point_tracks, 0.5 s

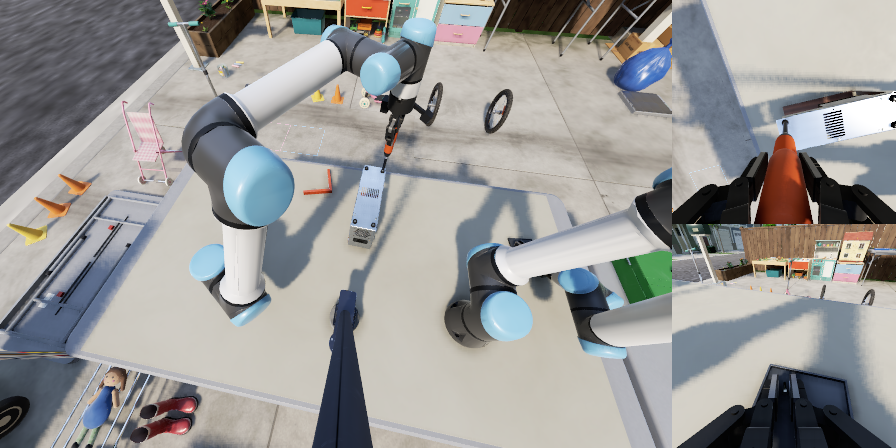R 743 89 891, -18 -52 83, 98 -17 10, 11. L 188 -291 745, 1 49 87, -44 79 -43, 42. Camera 846, 0 -49 -87
0: (551.6, 266.0, 0.791)
1: (518.4, 246.1, 0.889)
2: (525.4, 244.7, 0.893)
10: (400.3, 100.6, 0.640)
11: (388.3, 141.2, 0.731)
12: (394.6, 129.8, 0.758)

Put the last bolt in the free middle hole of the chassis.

0: (551.3, 266.2, 0.792)
1: (519.4, 246.0, 0.891)
2: (524.0, 245.1, 0.893)
10: (400.4, 100.4, 0.639)
11: (388.9, 140.1, 0.733)
12: (394.2, 130.4, 0.755)
